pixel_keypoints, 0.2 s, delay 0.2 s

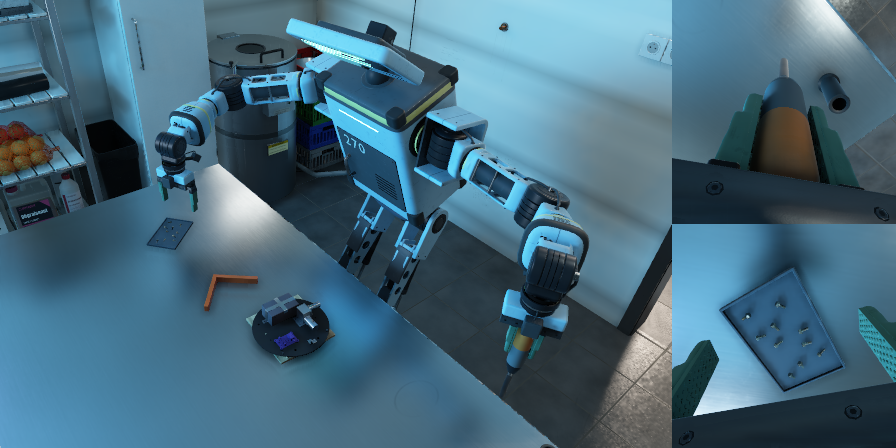R -507 -71 1747, -5 80 60, 89 31 -34, 110. L 364 245 1064, -5 80 60, 93 25 -26, 34. Base. Camera 1113, 5 -80 -60

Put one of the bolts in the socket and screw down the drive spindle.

R339432509333479495355479522 L698618499687685504677680495 B500500500
